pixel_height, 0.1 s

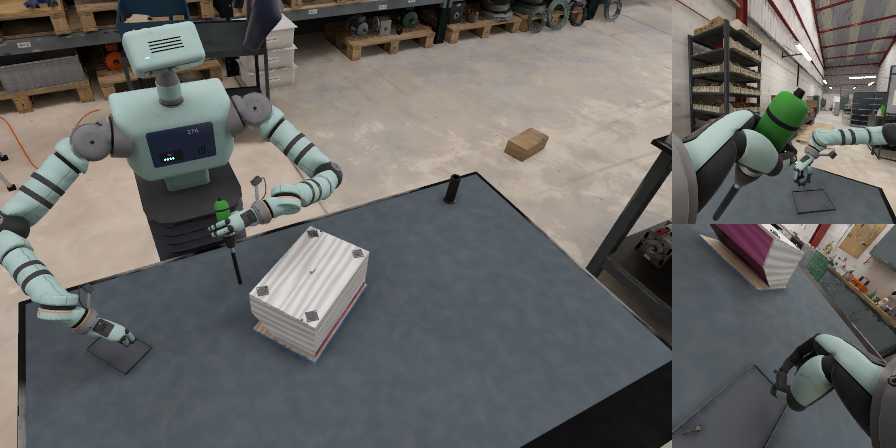R -497 1080 659, 6 98 20, 95 1 -32, 0, tips 15 34 90, 16 45 91, 6 38 52. L -269 819 822, -87 50 -1, 22 40 89, 0, tips 13 -34 103, 17 -39 104, 4 -37 101. Base. Camera 1151, 4 69 72, 100 -5 0

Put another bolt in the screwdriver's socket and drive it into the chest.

R127336092500496500500t501504498i501496498m500499501 L204228324486508490500t507481491i498519489m500501499 B500500500
